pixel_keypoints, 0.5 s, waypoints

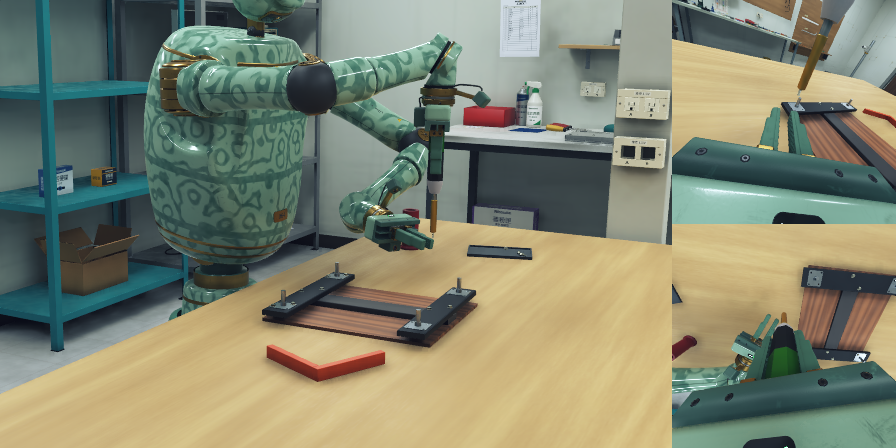R 193 -111 1837, -2 98 20, -11 20 -97, 30. L 176 38 1909, 62 30 -73, -77 5 -63, 13. Base. Camera 502, 2 -98 -20

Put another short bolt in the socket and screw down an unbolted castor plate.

R616335446614431439614434454 L561486521595520526601532527 B500500500
